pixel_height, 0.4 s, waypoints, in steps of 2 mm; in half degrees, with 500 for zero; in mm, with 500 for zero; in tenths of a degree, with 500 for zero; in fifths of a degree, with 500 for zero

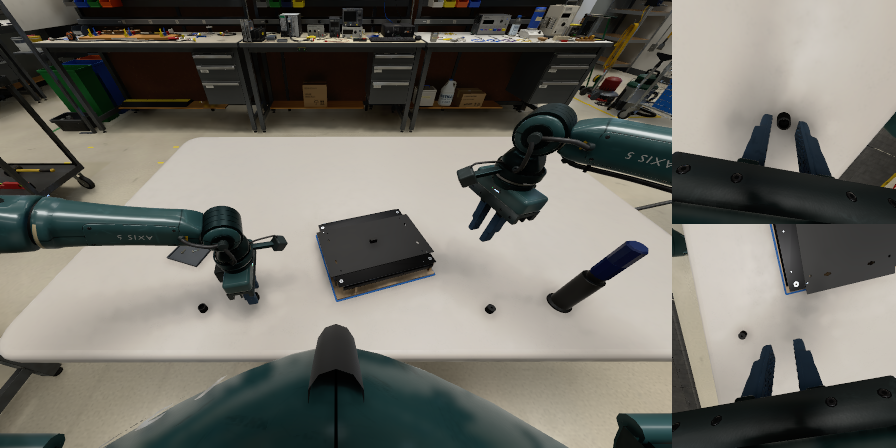R 299 356 338, 0 100 0, -28 0 96, 23. L -191 496 275, 0 100 0, 20 0 -98, 29. Base. Head 0 45. Camera 1286, 0 71 71, 100 0 0

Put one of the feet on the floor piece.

R480229465500500500500 L253293389500500500500 E501500
